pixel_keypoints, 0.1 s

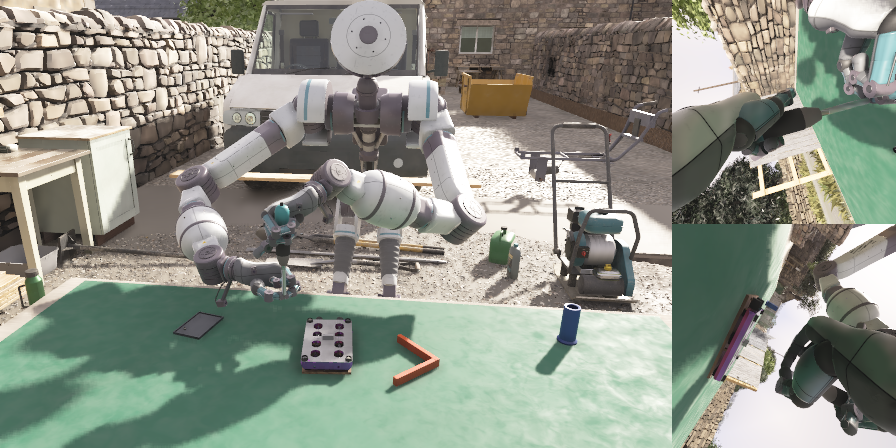R -122 171 1227, 46 30 -83, 89 -21 41, 0, tips 26 49 133, 28 65 136, 9 55 82. L -116 55 1121, 7 68 -73, 100 1 10, 0, tips 84 -118 97, 30 -39 90, 7 -40 73. Base. Camera 689, 0 -95 -33

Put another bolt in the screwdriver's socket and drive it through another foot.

R431576500445606500452603500t498502499i501497498m500500500 L447480500451533500442533500t499500500i501500493m500495498 B500500500
